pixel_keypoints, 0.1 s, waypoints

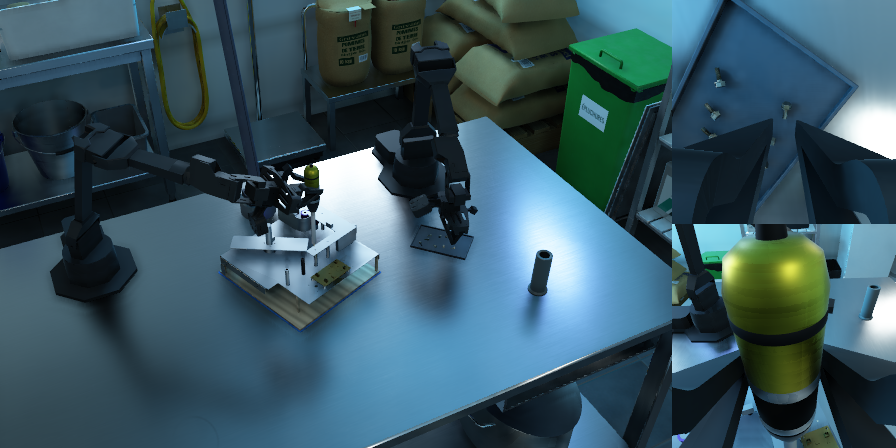R -48 -80 1717, 82 -3 57, 49 54 -69, 34. L 298 40 1974, 2 78 63, 15 62 -77, 13. Camera 1308, -1 -78 -63

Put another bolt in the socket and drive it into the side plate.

R431445500473438499482454501 L617467500615529500612516500
